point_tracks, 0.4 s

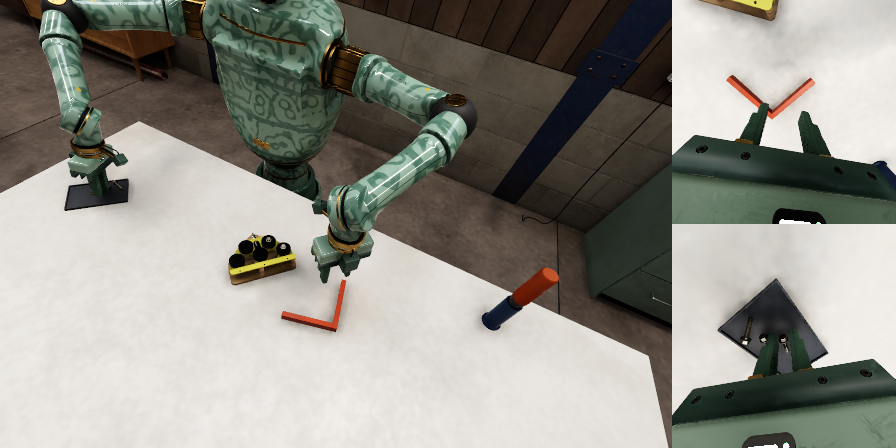R -657 -96 868, -27 72 64, -2 66 -75, 18. L -1 108 676, -14 64 75, 91 -21 35, 43. Base. Camera 711, 14 -64 -75
0: (89.6, 151.4, 0.791)
1: (103.8, 184.9, 0.882)
2: (95.9, 192.6, 0.854)
10: (343.4, 239.2, 0.586)
11: (347.4, 268.7, 0.687)
12: (321.1, 276.4, 0.665)
base: (0.000, 0.000, 0.000)

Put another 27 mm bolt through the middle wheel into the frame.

0: (90.3, 153.2, 0.795)
1: (104.2, 186.3, 0.886)
2: (96.4, 194.1, 0.858)
10: (343.6, 239.1, 0.586)
11: (347.5, 268.6, 0.687)
12: (321.1, 276.3, 0.665)
